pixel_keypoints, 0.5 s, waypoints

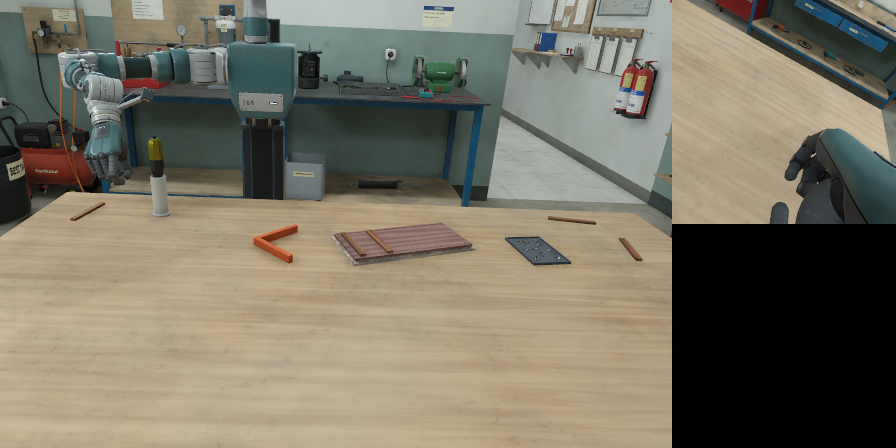R -476 -91 1147, 19 90 39, 6 39 -92, 13, tips 17 27 106, 17 67 107, 6 43 74, -10 40 66, -22 39 59. Base. Camera 527, 4 -92 -38

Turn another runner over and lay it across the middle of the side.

R232379523256444534260450541t500500500i500499500m500500500r500500499l500500500 B500500500
